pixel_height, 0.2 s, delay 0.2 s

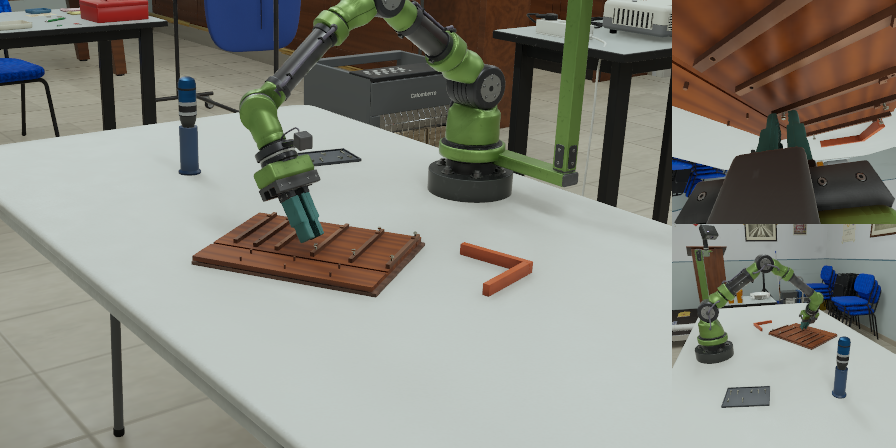R -33 550 1518, 41 83 -38, 67 0 74, 12. Camera 598, 1 33 94, 100 -2 0

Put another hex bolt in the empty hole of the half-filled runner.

R301214071504513504500
